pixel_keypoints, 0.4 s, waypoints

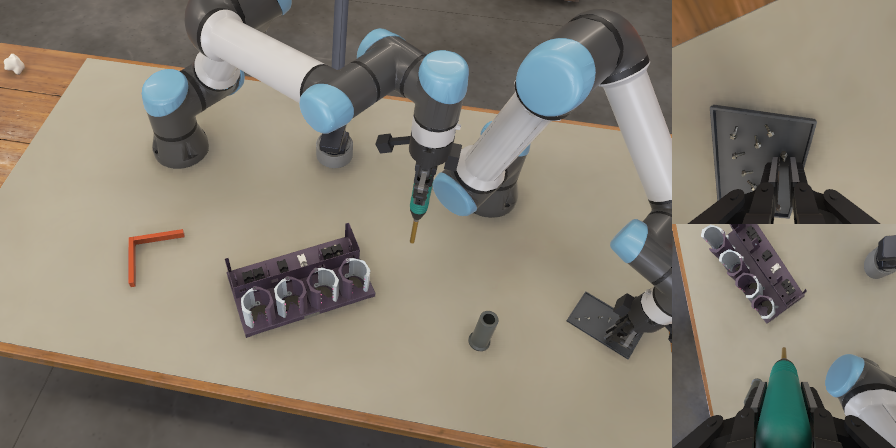R 166 -70 1169, -1 58 81, 27 -78 56, 36. L 611 238 1339, -18 49 85, -51 70 -51, 10. Camera 2011, 0 -59 -81

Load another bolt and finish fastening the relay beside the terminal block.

R593379499583458501588430497 L810629499
